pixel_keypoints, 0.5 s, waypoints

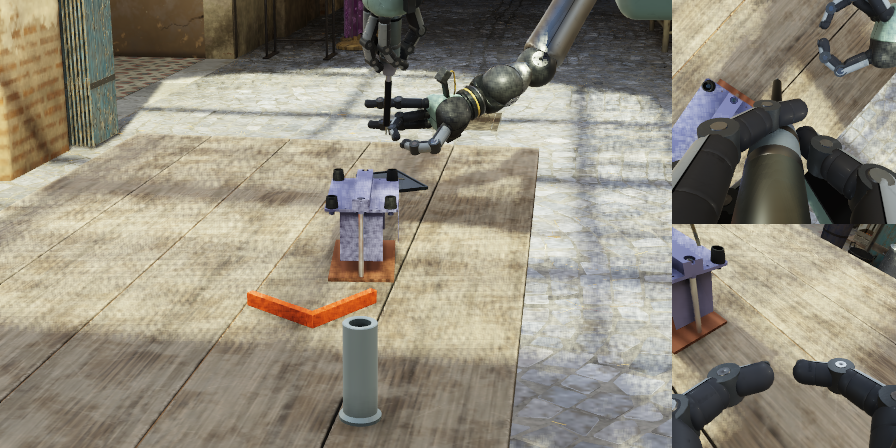R 109 -146 1953, -84 46 -29, -52 -52 68, 12, tips 0 -16 129, 23 102 130, 0 14 131, -23 100 132. L 91 -267 1759, 2 80 60, 87 -31 38, 24, tips 0 15 144, 23 6 143, 0 -26 148, -23 6 143. Camera 568, -1 -96 -29

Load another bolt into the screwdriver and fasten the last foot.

R598310540567392556557384557t500500500i500500500m500500500r500503497 L556139449565250437548254440t500482491i500503498m500526491r500502499
